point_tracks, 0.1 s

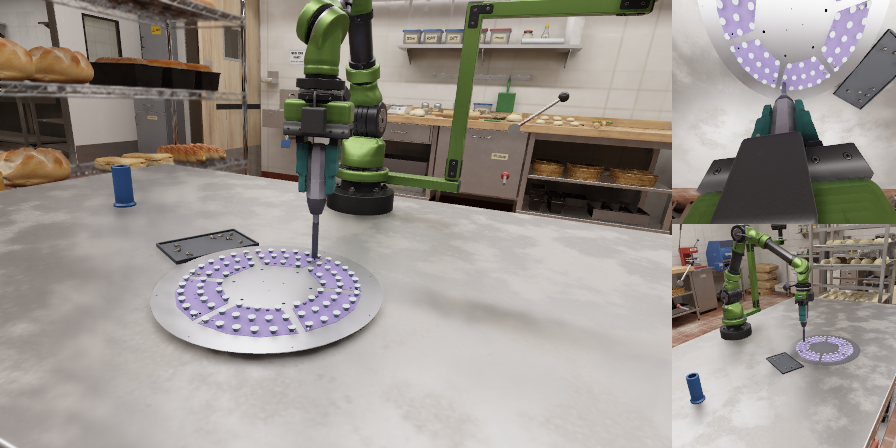R -29 -61 609, -5 95 31, -98 -10 15, 30. Camera 263, 5 -95 -30
0: (319.1, 101.6, 0.572)
1: (332.2, 184.8, 0.605)
2: (300.1, 181.9, 0.613)

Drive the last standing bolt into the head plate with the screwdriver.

0: (317.0, 101.5, 0.572)
1: (321.2, 183.7, 0.608)
2: (308.4, 182.7, 0.611)
